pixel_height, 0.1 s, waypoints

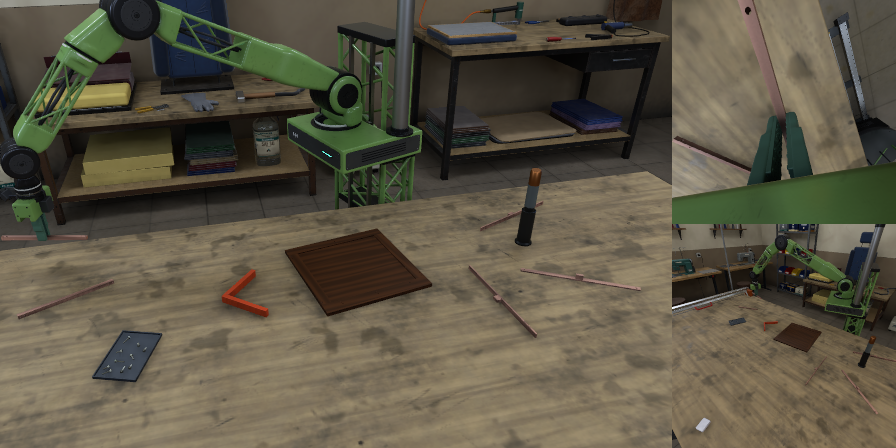R -802 801 1307, 0 100 0, 0 0 100, 8. Base. Camera 874, 0 50 87, 100 1 0

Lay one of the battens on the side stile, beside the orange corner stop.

R044239072500501500492 B483506528
